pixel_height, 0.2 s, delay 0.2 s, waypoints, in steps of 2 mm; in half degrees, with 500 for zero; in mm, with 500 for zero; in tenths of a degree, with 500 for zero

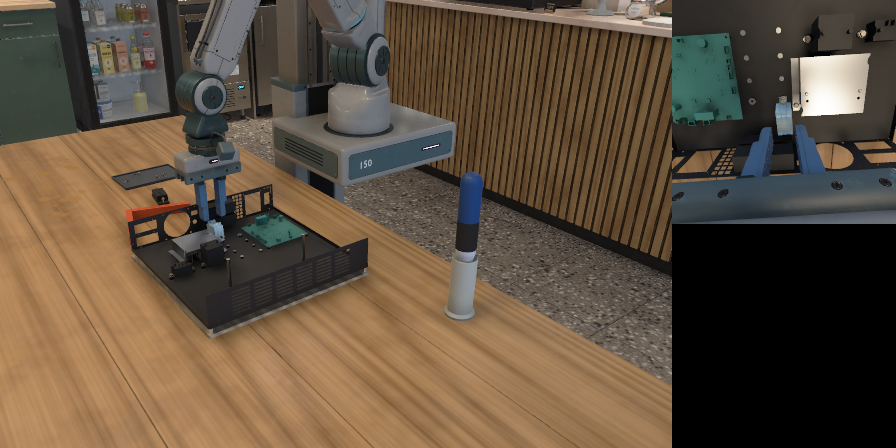R -232 474 1041, 0 100 0, -78 0 -63, 24. Base. Camera 1304, 0 43 90, 100 0 0

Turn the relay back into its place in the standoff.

R212216408500500500500 B500500500
